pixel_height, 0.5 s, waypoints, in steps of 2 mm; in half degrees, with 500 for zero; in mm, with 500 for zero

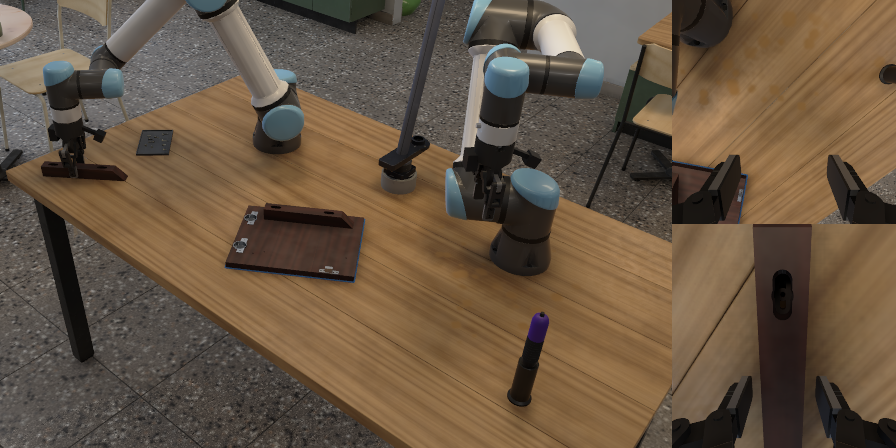R -685 1071 1723, 0 100 0, -5 0 -100, 52. L 331 806 1208, 0 100 0, 9 0 -100, 68. Camera 1866, 2 59 81, 100 -4 0

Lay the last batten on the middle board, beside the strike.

R076167393500500500500 L483200530500500500500
